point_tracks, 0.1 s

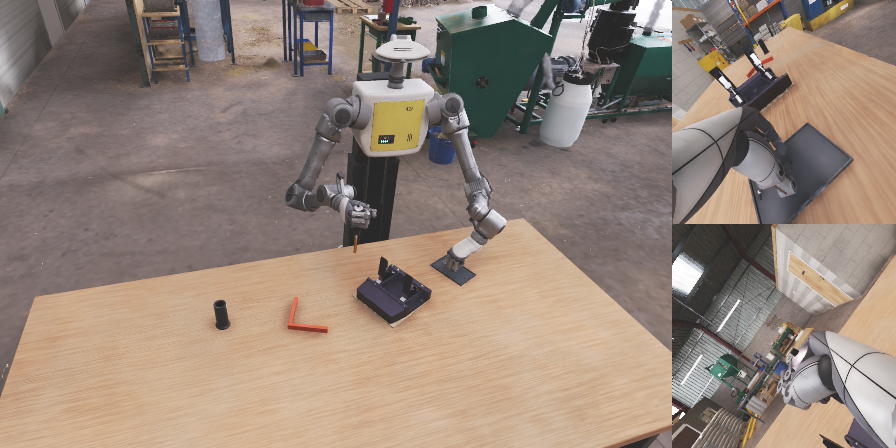R 134 -25 1396, 95 18 -27, -33 52 -79, 0, tips 22 61 117, 21 38 77, 6 37 76, -10 33 71. L 450 168 1699, -8 76 64, 89 -24 40, 5, tips 17 -35 123, 19 -66 123, 7 -47 80, -11 -43 71. Base. Camera 1892, 4 -81 -58
0: (341.3, 208.9, 1.429)
1: (378.0, 213.7, 1.404)
2: (376.4, 216.9, 1.388)
3: (0.022, 0.061, 0.117)
4: (0.021, 0.038, 0.077)
5: (0.006, 0.037, 0.076)
6: (-0.010, 0.033, 0.071)
10: (459.7, 243.9, 1.622)
11: (454.0, 265.6, 1.704)
12: (448.9, 267.5, 1.694)
13: (0.017, -0.035, 0.123)
14: (0.019, -0.066, 0.123)
15: (0.007, -0.047, 0.080)
16: (-0.011, -0.043, 0.071)
base: (0.000, 0.000, 0.000)

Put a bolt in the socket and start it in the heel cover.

0: (341.3, 208.6, 1.428)
1: (378.0, 213.6, 1.403)
2: (376.4, 216.8, 1.387)
3: (0.023, 0.068, 0.112)
4: (0.022, 0.050, 0.060)
5: (0.007, 0.046, 0.061)
6: (-0.010, 0.044, 0.059)
10: (459.3, 245.3, 1.626)
11: (453.6, 267.0, 1.708)
12: (448.6, 268.8, 1.698)
16: (-0.011, -0.044, 0.070)
